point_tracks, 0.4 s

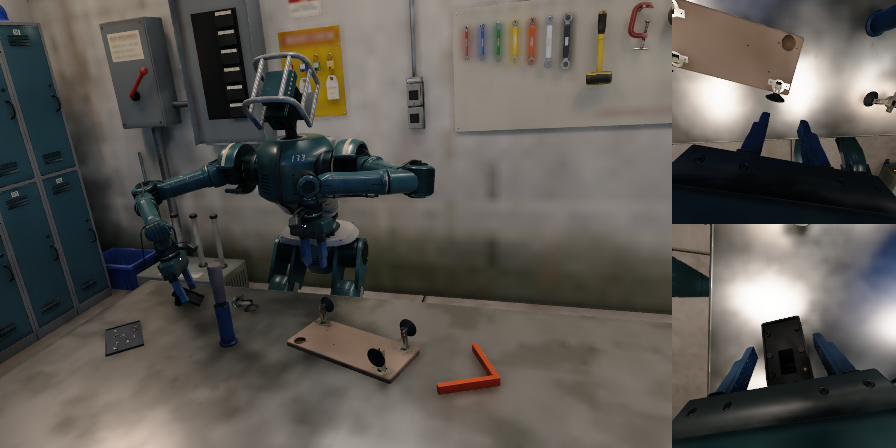R -456 209 1506, 33 89 31, 2 32 -95, 78. L -53 98 1273, 9 94 32, -80 -12 58, 40. Base. Camera 677, -10 -94 -32
0: (169.9, 256.9, 1.469)
1: (191.1, 283.7, 1.552)
2: (182.6, 298.2, 1.460)
10: (309.5, 216.8, 1.235)
11: (305.7, 258.7, 1.290)
12: (323.7, 262.4, 1.255)
base: (0.000, 0.000, 0.000)

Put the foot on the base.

0: (171.7, 260.9, 1.473)
1: (192.7, 287.4, 1.556)
2: (184.3, 302.0, 1.463)
10: (309.5, 216.8, 1.235)
11: (305.8, 258.7, 1.290)
12: (323.7, 262.3, 1.255)
